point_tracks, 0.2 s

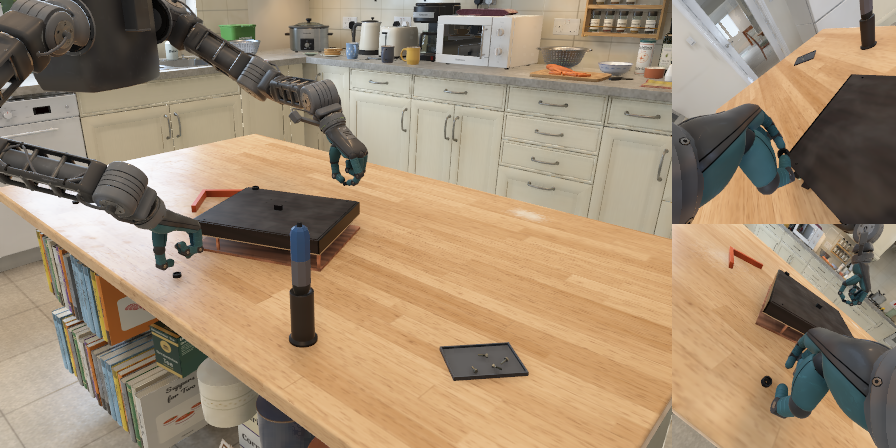R -309 80 1097, 3 91 41, 59 -34 73, 16, tips 17 25 106, 17 69 108, 6 43 74, -10 40 66. L 26 -91 1299, 1 94 35, -70 -24 67, 4, tips 17 -33 107, 19 -59 108, 7 -45 65, -10 -42 58. Base. Camera 521, -1 -92 -38
0: (170.8, 207.3, 1.048)
1: (172.7, 266.7, 1.084)
2: (187.0, 259.5, 1.110)
3: (0.017, 0.025, 0.106)
4: (0.017, 0.069, 0.108)
5: (0.006, 0.043, 0.074)
6: (-0.010, 0.040, 0.066)
10: (345.8, 134.0, 1.257)
11: (342.5, 183.6, 1.307)
12: (349.8, 185.5, 1.291)
13: (0.017, -0.033, 0.107)
14: (0.019, -0.059, 0.108)
15: (0.007, -0.045, 0.065)
16: (-0.010, -0.042, 0.058)
base: (0.000, 0.000, 0.000)

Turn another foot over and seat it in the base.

0: (170.8, 207.2, 1.048)
1: (172.7, 266.5, 1.084)
2: (187.0, 259.4, 1.110)
4: (0.017, 0.068, 0.108)
6: (-0.010, 0.041, 0.066)
10: (345.7, 137.6, 1.258)
11: (343.8, 187.0, 1.307)
12: (349.8, 188.7, 1.294)
13: (0.017, -0.036, 0.104)
14: (0.019, -0.054, 0.107)
16: (-0.010, -0.042, 0.057)
